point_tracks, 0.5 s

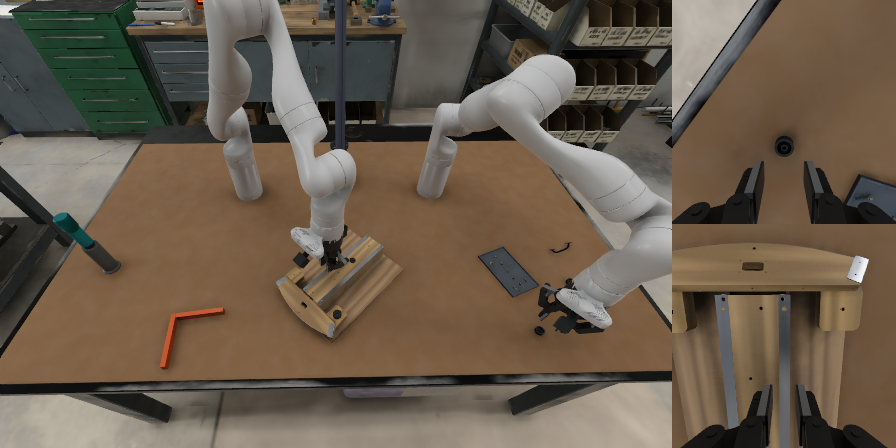R -25 99 798, -3 62 78, -71 -57 42, 19. L 522 227 723, 0 65 76, -66 -57 49, 33. Camera 772, 0 -65 -76
0: (326.2, 233.7, 0.704)
1: (330.9, 265.4, 0.790)
2: (320.6, 256.2, 0.806)
10: (585.5, 294.7, 0.632)
11: (542.8, 310.6, 0.736)
12: (565.4, 326.7, 0.710)

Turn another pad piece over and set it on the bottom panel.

10: (579.7, 298.8, 0.647)
11: (538.7, 313.8, 0.751)
12: (560.6, 329.7, 0.726)
